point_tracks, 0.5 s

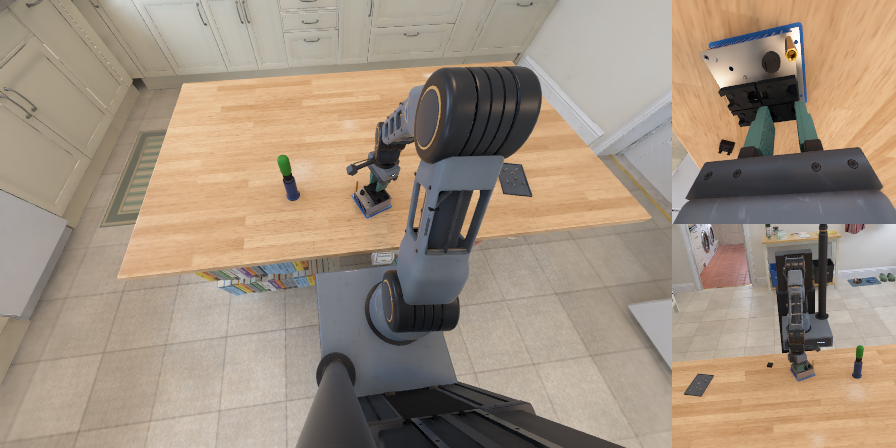R 141 -137 742, 0 47 88, -46 -78 42, 28. Base. Camera 654, 0 -47 -88
0: (384.6, 154.9, 0.636)
1: (381.5, 186.9, 0.732)
2: (373.6, 176.6, 0.752)
base: (0.000, 0.000, 0.000)

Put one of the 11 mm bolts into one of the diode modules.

0: (389.3, 144.9, 0.602)
1: (388.7, 183.3, 0.692)
2: (373.7, 165.5, 0.725)
